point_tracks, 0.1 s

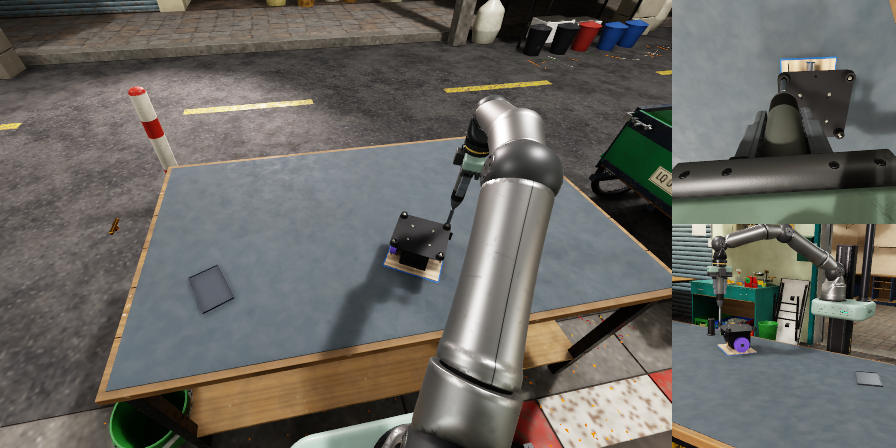R 353 -103 893, -3 69 72, -33 68 -66, 35. Base. Camera 841, 0 -70 -71
0: (475.1, 150.1, 0.806)
1: (460.8, 180.8, 0.911)
2: (459.3, 192.5, 0.875)
base: (0.000, 0.000, 0.000)

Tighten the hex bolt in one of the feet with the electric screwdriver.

0: (475.3, 150.0, 0.805)
1: (460.8, 181.7, 0.907)
2: (459.7, 191.5, 0.877)
